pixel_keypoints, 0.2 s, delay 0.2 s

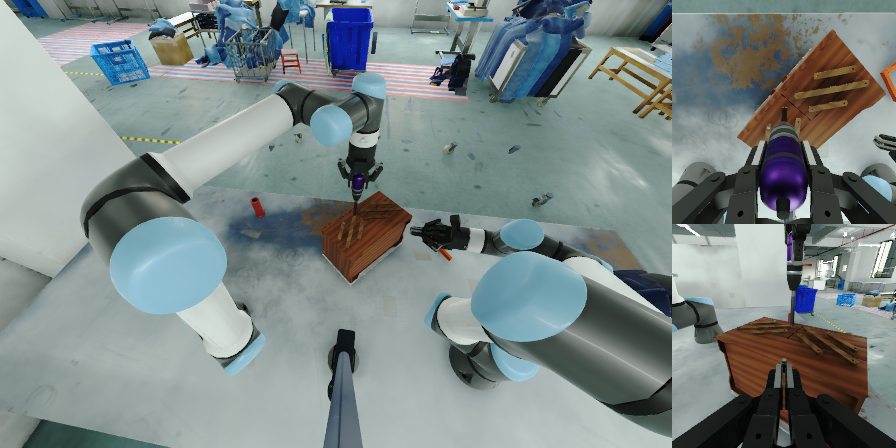R 278 26 763, -94 -16 32, 32 -75 57, 2. L 70 -131 713, -1 61 79, 99 12 -8, 36. Camera 856, 0 -60 -80

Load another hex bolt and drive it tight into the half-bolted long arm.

R619519500580511504580508496 L525386493528437495513434494
